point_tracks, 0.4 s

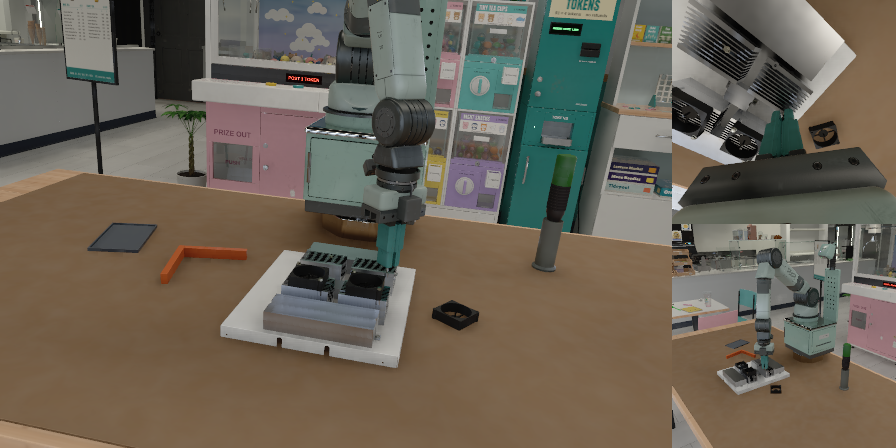R 86 55 897, -7 94 33, 82 -13 55, 5. Camera 428, 7 -94 -33
0: (395.1, 186.4, 0.857)
1: (381.6, 257.8, 0.890)
2: (393.1, 255.3, 0.904)

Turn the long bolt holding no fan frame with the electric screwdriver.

0: (395.1, 186.4, 0.857)
1: (382.7, 257.5, 0.891)
2: (392.0, 255.5, 0.902)
